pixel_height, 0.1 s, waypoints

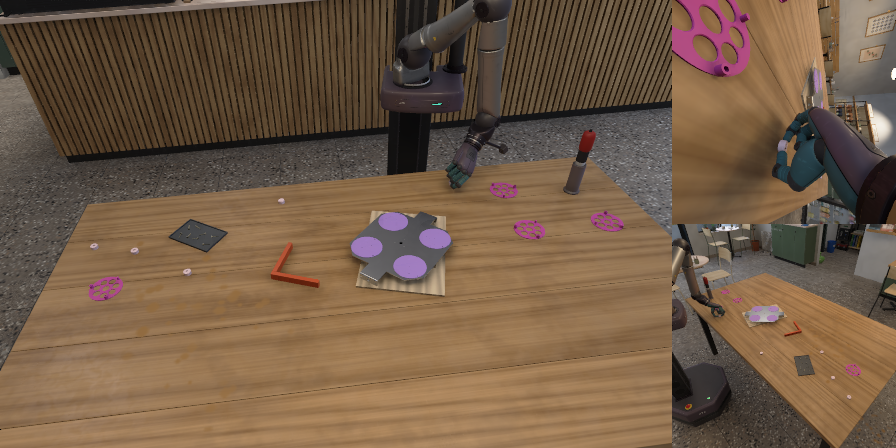R 334 870 1277, -58 81 8, -14 -1 -99, 7, tips 18 31 106, 18 61 108, 6 44 67, -10 41 59, -22 41 54. Base. Camera 877, -3 62 78, 100 4 0

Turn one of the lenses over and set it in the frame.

R449183008498501484496t500502499i501496498m500500500r500500500l501498502
